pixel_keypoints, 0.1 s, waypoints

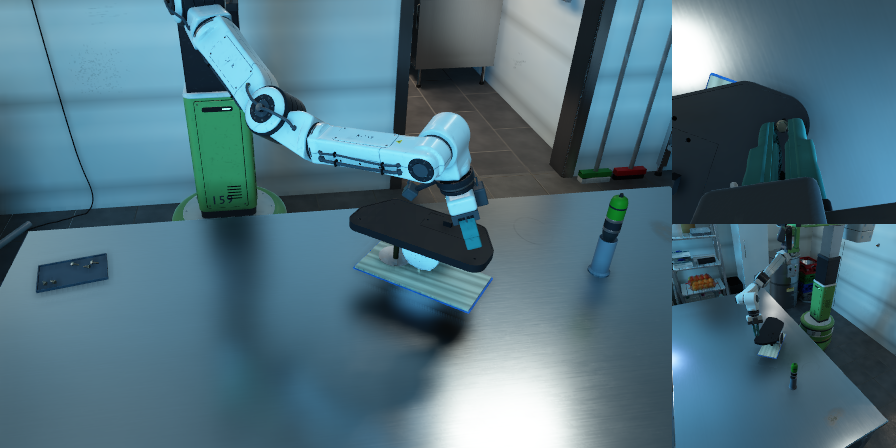R 262 30 1168, 34 80 50, -5 55 -83, 8. Base. Camera 844, 0 -84 -55

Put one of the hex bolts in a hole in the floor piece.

R618455508632526506634535510 B500500500
